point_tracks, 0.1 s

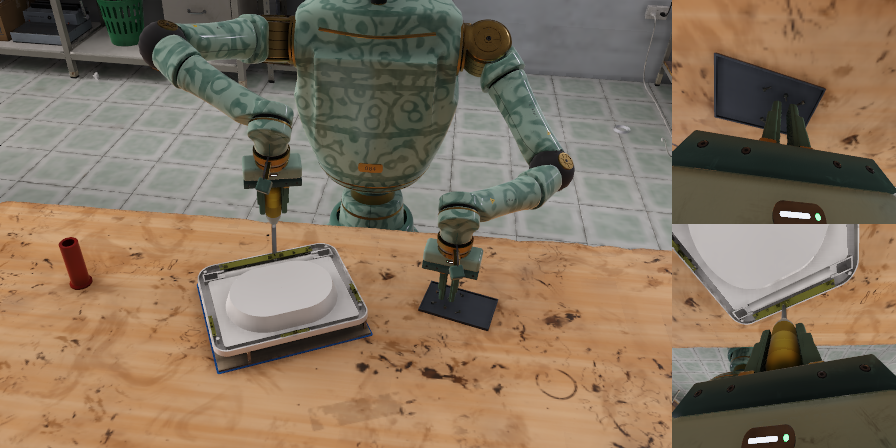R -128 -35 1275, -5 70 72, -99 6 -13, 33. L 232 146 1308, 0 80 60, -95 -19 26, 10. Base. Camera 937, 0 -80 -60
0: (270.8, 160.4, 1.189)
1: (285.2, 204.9, 1.278)
2: (259.0, 206.5, 1.271)
10: (452.8, 248.3, 1.235)
11: (439.4, 291.3, 1.312)
12: (453.6, 294.5, 1.304)
base: (0.000, 0.000, 0.000)

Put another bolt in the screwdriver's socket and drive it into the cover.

0: (271.2, 160.6, 1.187)
1: (277.5, 205.7, 1.274)
2: (267.6, 206.3, 1.272)
10: (452.9, 248.2, 1.235)
11: (439.4, 291.2, 1.312)
12: (453.6, 294.4, 1.304)
